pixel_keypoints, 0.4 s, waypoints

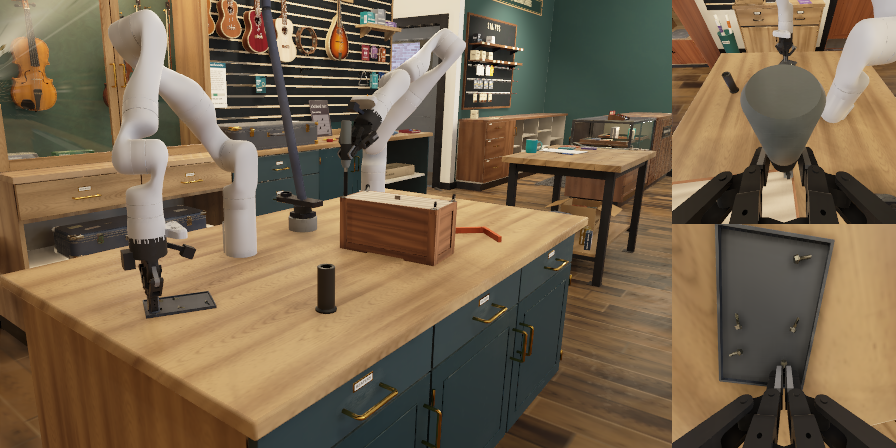R -392 165 1130, 0 97 24, 52 21 -83, 2. L 36 -216 1554, -49 76 -43, -77 -14 62, 30. Camera 464, 1 -97 -24

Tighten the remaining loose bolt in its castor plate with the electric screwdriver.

R313534500316612498319616503 L530347501509389496514389508
